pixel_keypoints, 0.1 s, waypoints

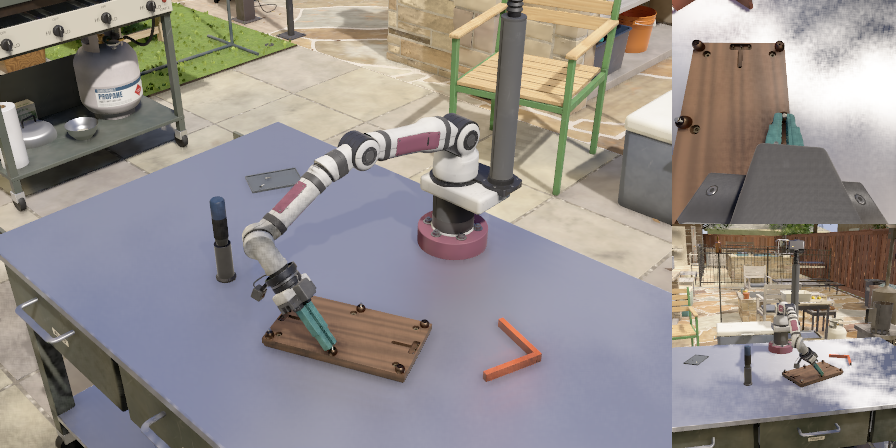R -17 234 1652, 56 82 12, -52 45 -73, 6. Camera 1114, -3 -85 -52

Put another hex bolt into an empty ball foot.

R457600500496665503485682496
